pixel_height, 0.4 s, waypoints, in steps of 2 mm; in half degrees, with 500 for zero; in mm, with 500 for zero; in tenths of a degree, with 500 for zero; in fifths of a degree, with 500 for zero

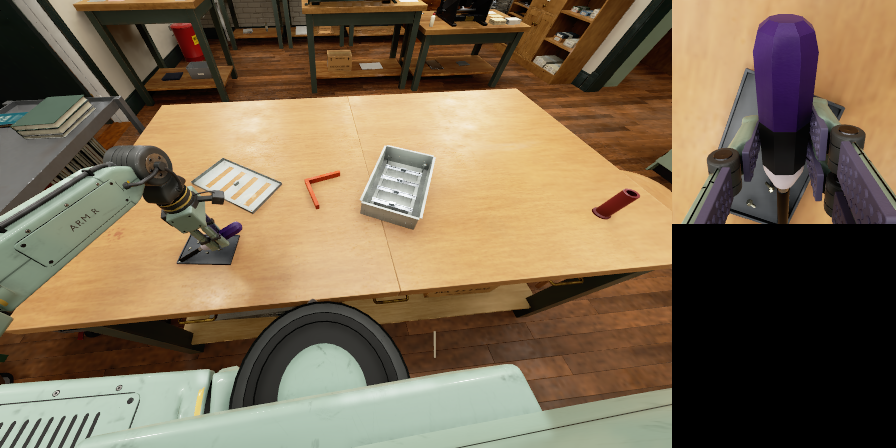R -314 499 320, 10 99 4, 35 0 -94, 30. Base. Head -8 54. Camera 1324, 0 81 59, 100 0 0

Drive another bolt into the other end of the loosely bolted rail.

R214237413499499499470 B500500500
